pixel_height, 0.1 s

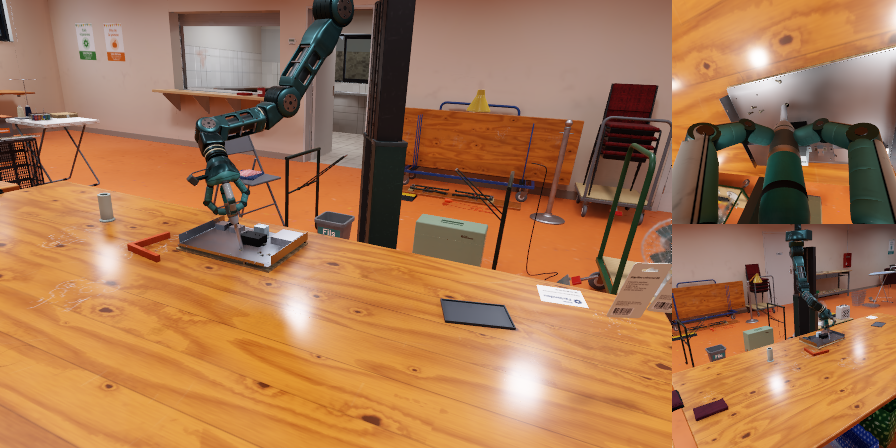R -268 377 1098, 25 96 -9, -35 18 92, 24, tips 0 -21 135, 18 10 134, -17 10 134. Base. Camera 494, 2 34 94, 100 -5 0

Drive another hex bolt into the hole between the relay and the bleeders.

R231212119500500500485t500513491i488486489m513492490 B500500500
